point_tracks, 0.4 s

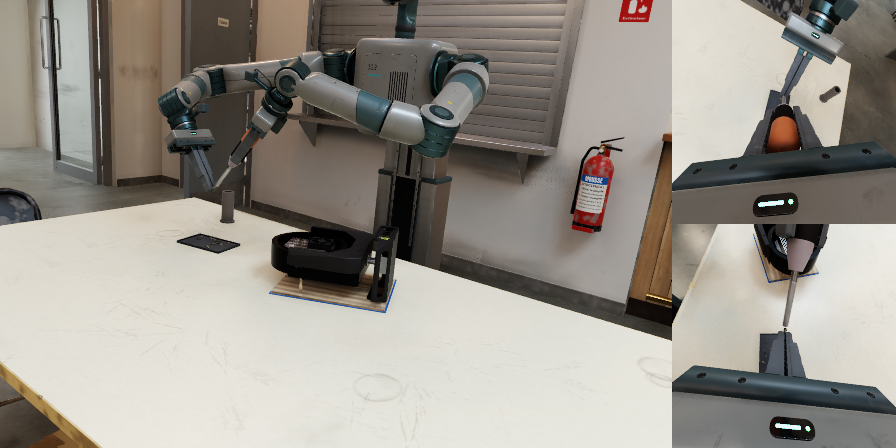R -339 -100 1458, 42 90 -14, -59 15 -79, 2. L -245 -176 1372, -58 59 57, 20 -57 80, 35. Base. Camera 475, 8 -96 -26
0: (192.4, 146.9, 1.475)
1: (212.2, 185.6, 1.466)
2: (206.0, 186.4, 1.449)
10: (262.0, 120.5, 1.304)
11: (242.0, 148.5, 1.394)
12: (234.6, 158.7, 1.350)
base: (0.000, 0.000, 0.000)

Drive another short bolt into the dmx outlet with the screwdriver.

0: (192.2, 146.6, 1.475)
1: (211.9, 185.3, 1.466)
2: (206.0, 186.1, 1.450)
10: (260.7, 120.4, 1.305)
11: (240.1, 149.2, 1.391)
12: (234.0, 157.5, 1.355)
